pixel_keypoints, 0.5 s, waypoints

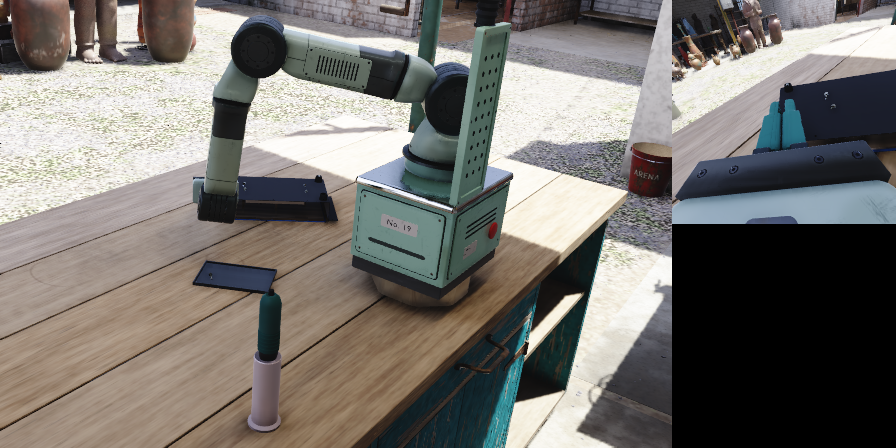R -276 -98 1712, -18 -27 95, 98 1 19, 6. Camera 1478, 8 -91 -40

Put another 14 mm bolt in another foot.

R380455502374437502383437501
